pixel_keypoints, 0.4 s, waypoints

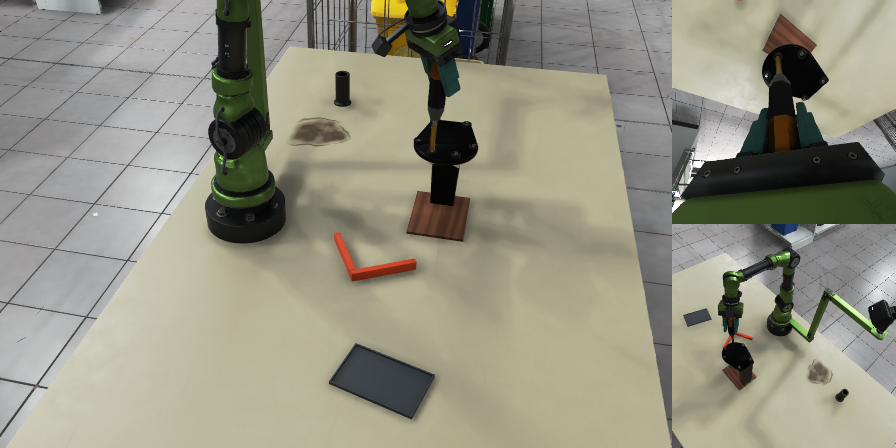R 195 -255 1237, 32 62 71, -50 -53 69, 35. Camera 898, -1 -79 -61

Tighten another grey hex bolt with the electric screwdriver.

R591209502610295511602287493
